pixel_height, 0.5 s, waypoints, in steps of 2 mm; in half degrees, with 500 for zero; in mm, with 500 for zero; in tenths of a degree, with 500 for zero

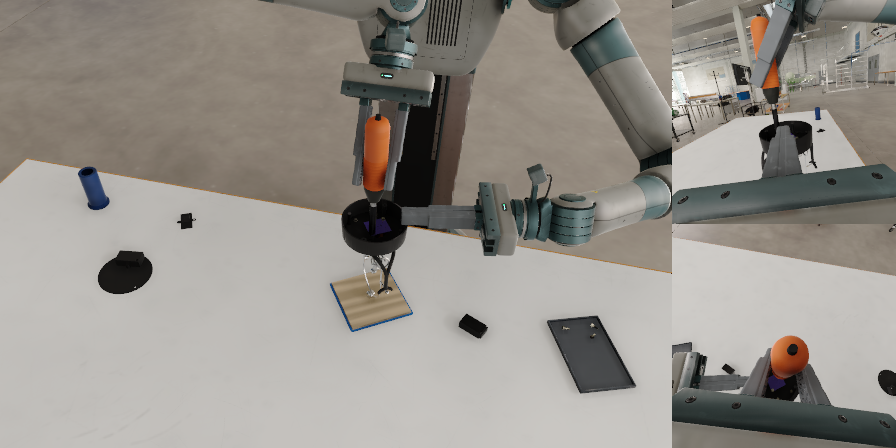R 53 553 689, -15 82 -55, -97 0 25, 36. L 116 649 712, -100 3 8, 8 0 100, 0. Base. Camera 1626, 0 68 73, 100 1 0

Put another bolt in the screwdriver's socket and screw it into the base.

R372180536500500500490 L407215489
